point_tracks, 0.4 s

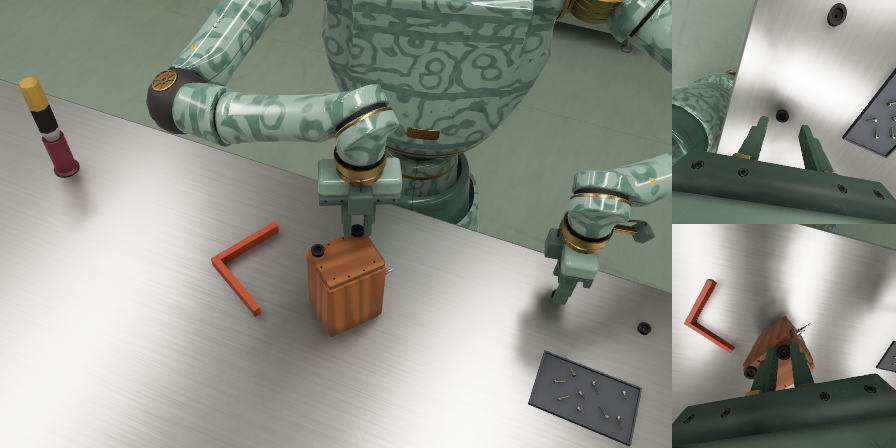R 32 3 981, 0 64 77, 100 -2 2, 19. L 362 96 1069, 0 63 77, -23 75 -62, 44. Base. Camera 933, 0 -63 -78
0: (358.8, 168.4, 0.888)
1: (343.4, 225.5, 0.981)
2: (369.6, 225.0, 0.981)
10: (581.4, 236.6, 0.976)
11: (559.7, 299.0, 1.050)
12: (560.4, 266.9, 1.089)
base: (0.000, 0.000, 0.000)

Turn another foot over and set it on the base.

0: (359.0, 173.1, 0.895)
1: (350.0, 229.4, 0.988)
2: (363.5, 229.1, 0.988)
10: (581.5, 236.5, 0.976)
11: (559.8, 298.9, 1.050)
12: (560.4, 266.8, 1.089)
